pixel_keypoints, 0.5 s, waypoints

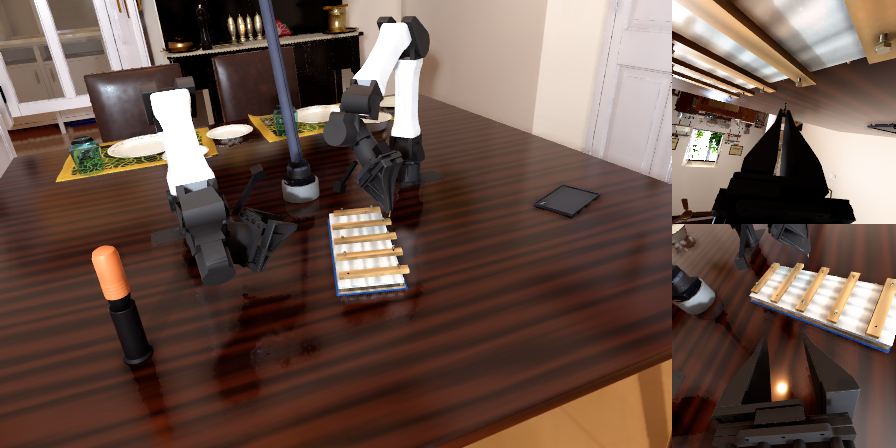R -102 -3 983, 68 13 72, 66 33 -67, 45. L 114 -36 1082, 50 83 -22, 76 -31 57, 6. Camera 542, -7 -88 -46

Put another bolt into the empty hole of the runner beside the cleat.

R400483500440489500458504500 L490413536513473511506475519
